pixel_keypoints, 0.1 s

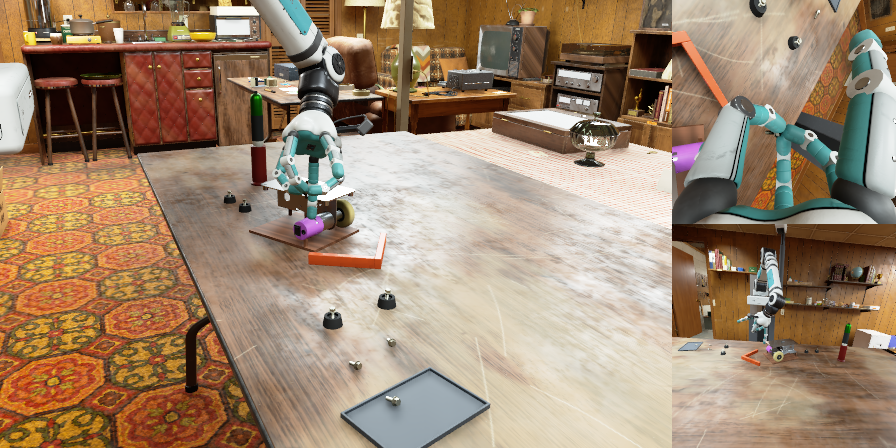R -52 -51 990, -10 93 -34, -96 -18 -20, 4, tips 0 -11 131, 99 -32 140, 4 5 131, -8 10 132, -100 -33 139. Base. Camera 437, 0 -94 -35

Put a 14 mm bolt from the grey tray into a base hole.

R460356537467442527456439525t500500499i500500500m499500500r501499499l500500500 B500500500
